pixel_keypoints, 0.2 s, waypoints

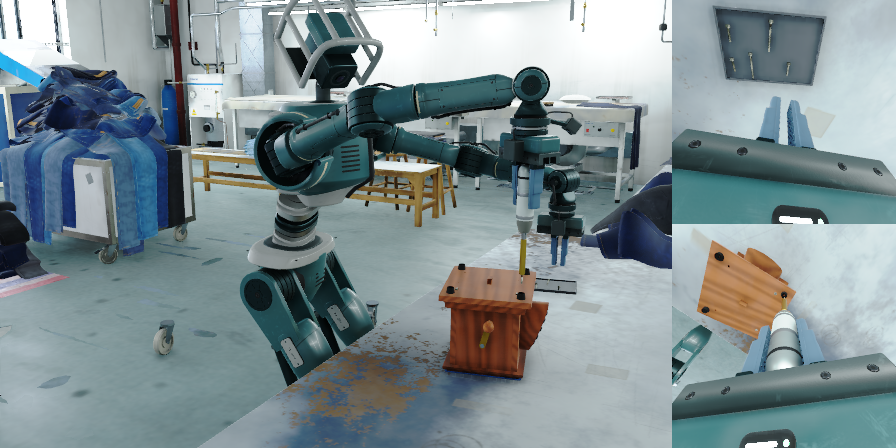R 348 -43 1284, 2 97 24, 43 20 -88, 31. L 575 94 1814, 1 97 24, 88 10 -46, 11. Base. Camera 623, -2 -97 -24

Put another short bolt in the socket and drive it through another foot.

R691364500684461489691464511 L723495505725563507716562504 B500500500
